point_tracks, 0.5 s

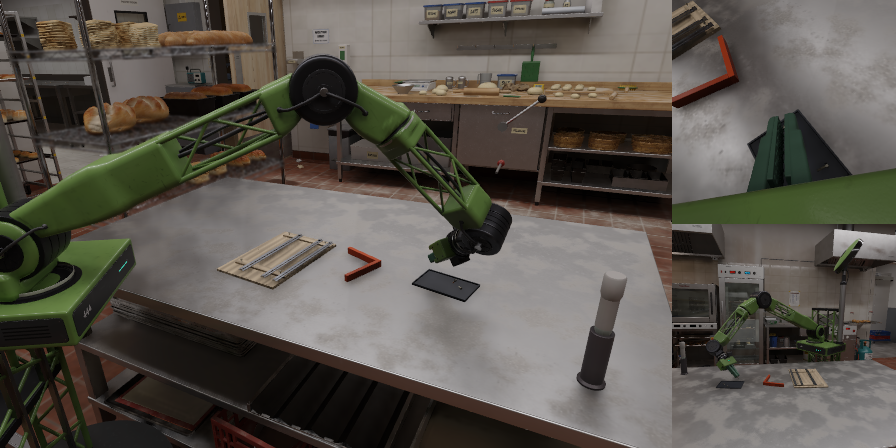R 255 92 1192, -31 34 89, 89 -24 40, 5. Base. Camera 601, -3 -93 -38
0: (455.3, 244.4, 1.085)
1: (427.0, 258.9, 1.187)
2: (434.4, 256.4, 1.197)
base: (0.000, 0.000, 0.000)

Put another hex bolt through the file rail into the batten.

0: (455.3, 244.5, 1.085)
1: (427.7, 258.7, 1.188)
2: (433.7, 256.7, 1.196)
base: (-0.042, 0.025, 0.093)
